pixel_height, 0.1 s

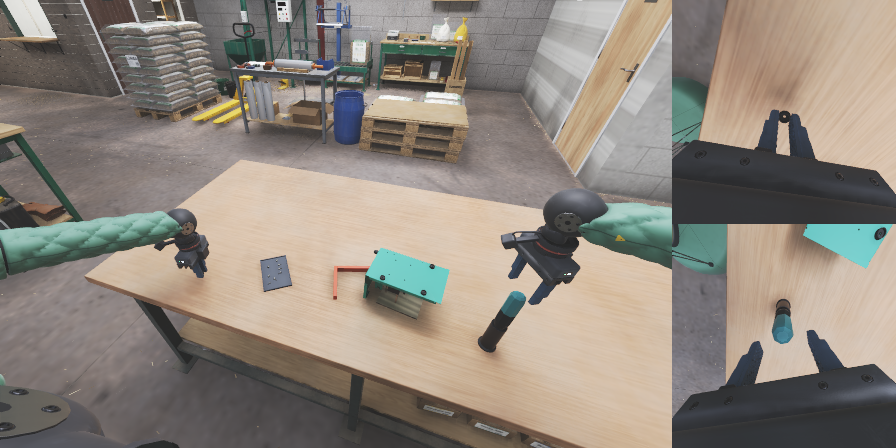R 429 508 404, 0 100 0, -13 0 99, 62. L -453 715 630, 0 100 0, 9 0 100, 16. Base. Camera 764, 0 63 78, 100 0 0

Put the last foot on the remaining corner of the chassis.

R523285256 L213266071500518500499 B500500500
